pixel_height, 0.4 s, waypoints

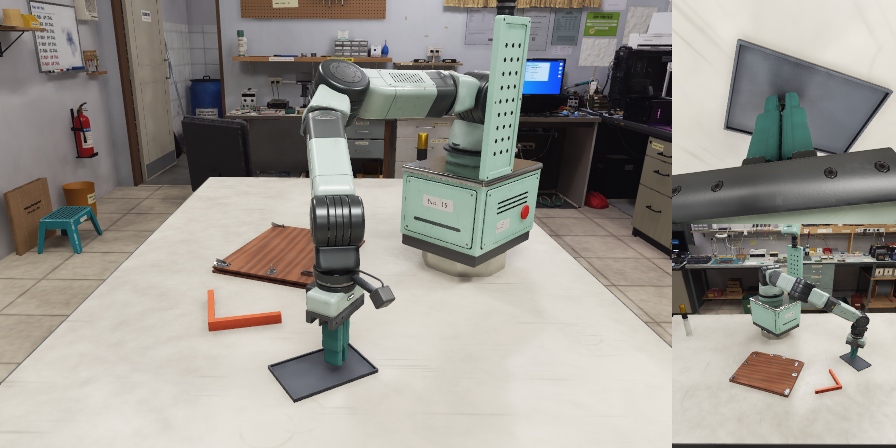R 3 460 696, 0 100 1, -52 1 -86, 6. Camera 487, 0 33 94, 100 -1 0

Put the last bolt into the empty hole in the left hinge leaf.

R335353027499468500501
